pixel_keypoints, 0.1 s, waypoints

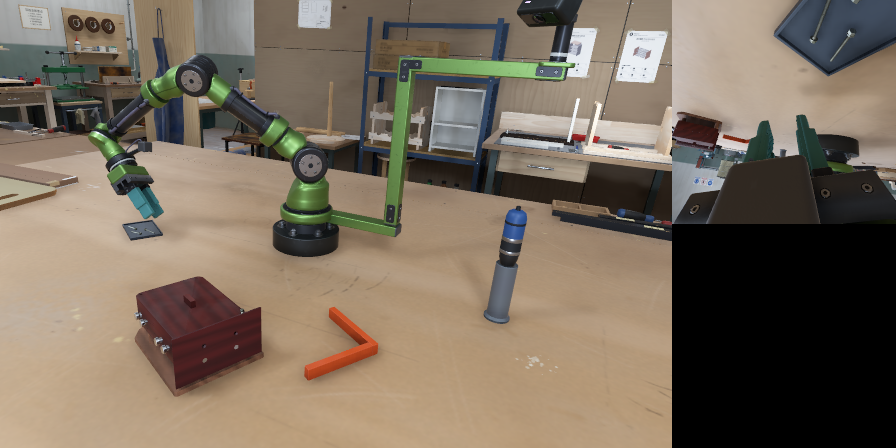R -449 -30 1082, 55 83 -4, 18 -7 98, 29. Camera 450, 5 -94 -35

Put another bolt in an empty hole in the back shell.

R286425537304486540318481535
